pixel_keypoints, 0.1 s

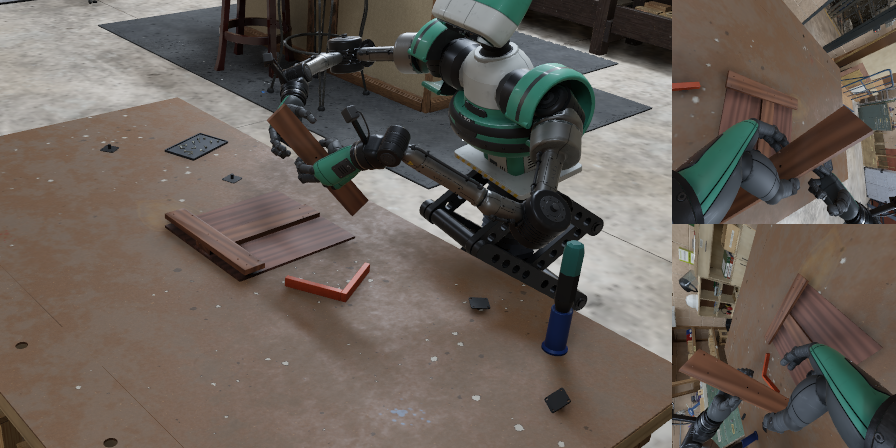R -85 -198 1999, 46 44 -77, -66 75 2, 75, tips 15 1 124, 24 91 126, 7 92 126, -10 41 66, -21 39 59. L -49 -145 1870, -39 -31 86, 70 -71 6, 43, tips 15 -17 124, 24 -75 126, 7 -75 125, -10 -43 56, -21 -42 51. Base. Camera 1714, 5 -88 -47

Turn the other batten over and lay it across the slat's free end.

R442341494480344493449395494t500500500i500499500m500500500r500500500l500500500 L493405520476363514461389516t504464489i498519496m499518494r500500500l500500500 B500500500
